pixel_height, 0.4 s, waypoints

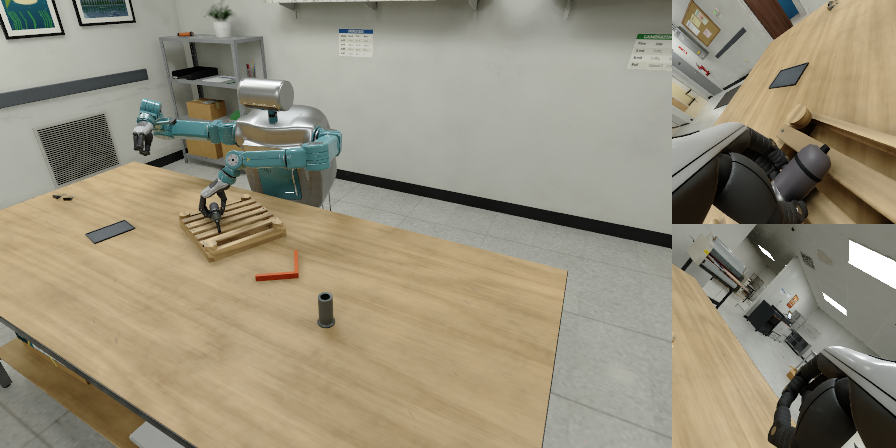R -709 499 1413, -1 90 -43, -1 -43 -90, 0, tips 17 41 107, 20 51 108, 7 45 63. L -459 691 1333, 0 100 0, 94 0 33, 26, tips 16 -27 124, 24 -68 125, 6 -68 125. Base. Camera 761, -1 49 87, 100 2 0

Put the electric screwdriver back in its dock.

R143156263t501505498i501496498m500500501 L214211075500500500485t504463484i497520493m500520492
